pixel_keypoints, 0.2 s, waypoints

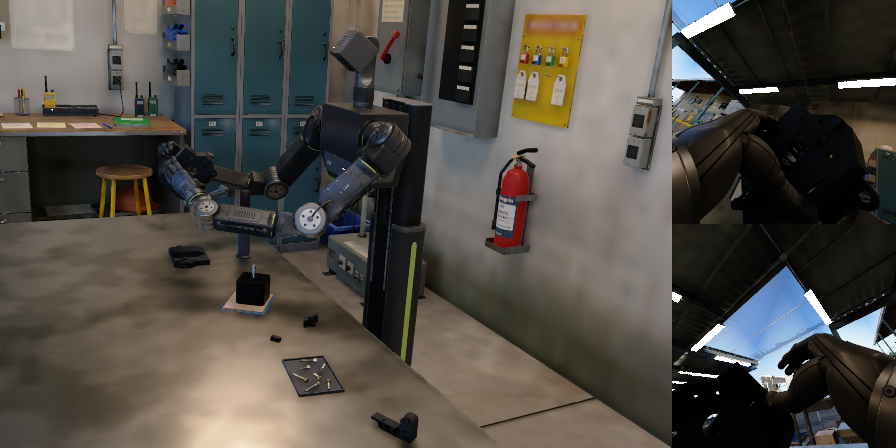R -498 -214 2018, 19 28 -94, -60 -73 -34, 32, tips 13 17 104, 18 61 105, 3 61 105, -10 62 102, -23 63 92. L -447 -156 1960, -16 -35 92, 69 63 36, 81, tips 13 19 99, 17 -97 99, 3 -96 101, -11 -96 99, -24 -92 82. Base. Camera 699, 6 -96 -28

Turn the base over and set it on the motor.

R341385500345405500334386500t500500500i500500500m501500500r500500500l500500500 L349439500t499476506i500517505m500511502r500510503l500499500 B500500500
